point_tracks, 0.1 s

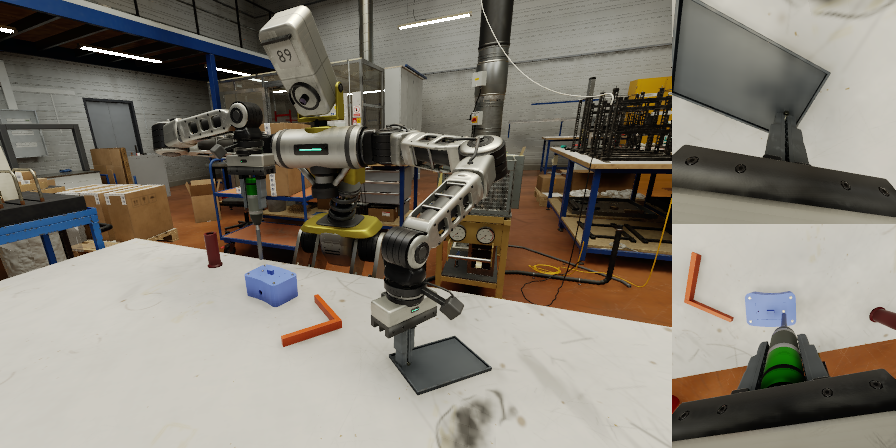R -204 -52 789, 3 96 27, -91 -8 42, 35. L 122 238 565, 5 96 28, -85 19 -49, 1. Base. Camera 406, -5 -96 -28
0: (248.9, 153.5, 0.757)
1: (262.9, 202.8, 0.778)
2: (245.6, 201.6, 0.800)
10: (403.7, 295.5, 0.531)
11: (398.4, 357.4, 0.559)
12: (407.2, 352.7, 0.570)
base: (0.000, 0.000, 0.000)

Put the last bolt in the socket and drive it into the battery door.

0: (248.8, 153.1, 0.756)
1: (261.2, 202.4, 0.779)
2: (247.0, 201.4, 0.798)
10: (403.8, 296.0, 0.531)
11: (398.7, 357.7, 0.560)
12: (406.9, 353.3, 0.570)
